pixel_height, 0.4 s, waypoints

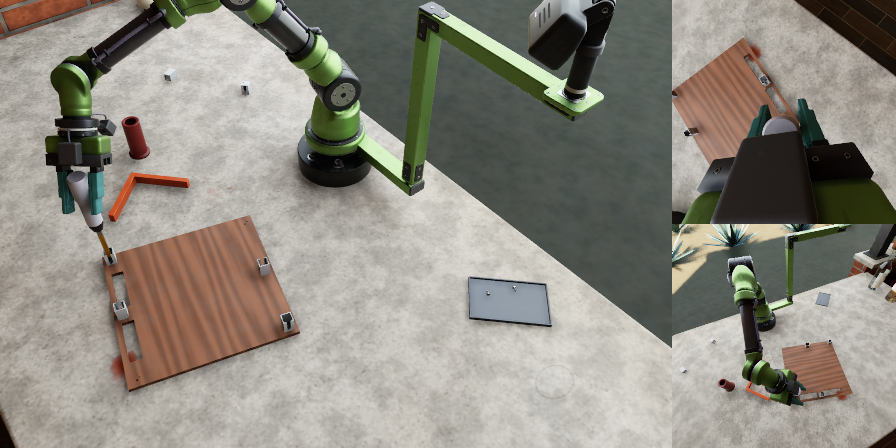R -444 787 763, -2 82 -58, -100 0 4, 39. Camera 970, 0 74 68, 100 0 0

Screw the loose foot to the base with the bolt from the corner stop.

R084210172500500500461
